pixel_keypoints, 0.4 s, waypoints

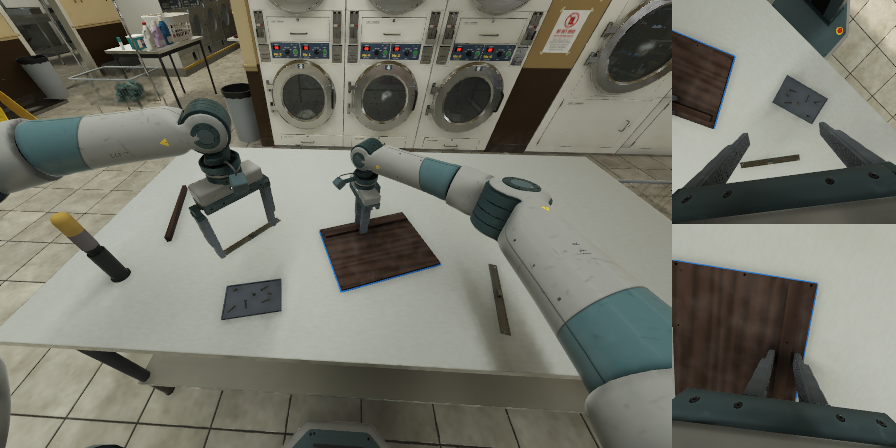R 84 4 822, 0 72 70, -29 -67 69, 34. L -209 26 581, 0 71 70, -68 51 -52, 128. Base. Camera 600, 0 -72 -70

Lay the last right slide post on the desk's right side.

R528436449529493449522473460 L396455500382542500436492500 B500501500
